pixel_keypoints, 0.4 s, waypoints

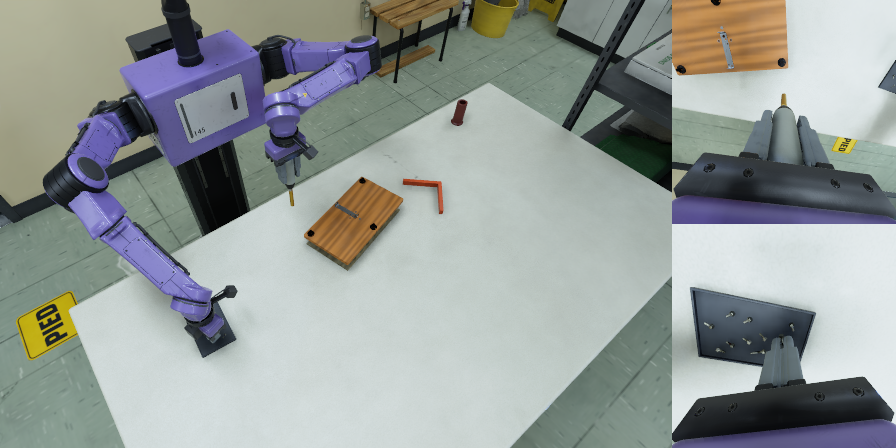R -323 293 1109, 0 61 80, 81 47 -35, 3. L -126 -133 1129, -1 61 79, -78 49 -38, 32. Base. Camera 1088, 0 -61 -79

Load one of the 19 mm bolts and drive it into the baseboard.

R359610508380616522387625518 L414395462418448470425443459 B500500500
